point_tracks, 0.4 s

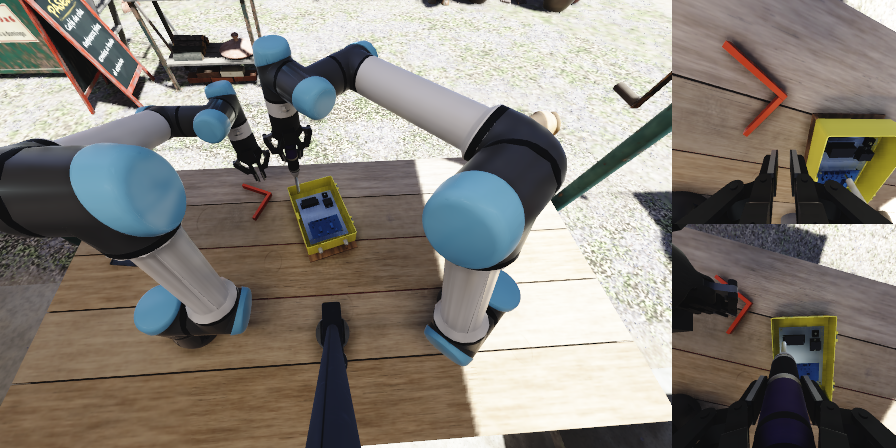R -133 -209 752, -1 50 87, 95 -26 16, 44. L -271 -176 892, 17 67 72, 92 -37 13, 13. Camera 847, 0 -50 -87
0: (283.7, 118.2, 0.648)
1: (279.9, 155.1, 0.747)
2: (300.8, 150.5, 0.757)
10: (243.7, 142.6, 0.805)
11: (262.7, 171.6, 0.894)
12: (253.8, 174.8, 0.890)

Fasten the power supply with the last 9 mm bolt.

0: (307.3, 126.8, 0.682)
1: (302.3, 160.7, 0.782)
2: (319.3, 156.8, 0.791)
10: (248.4, 142.3, 0.786)
11: (263.2, 167.8, 0.893)
12: (253.9, 169.8, 0.888)
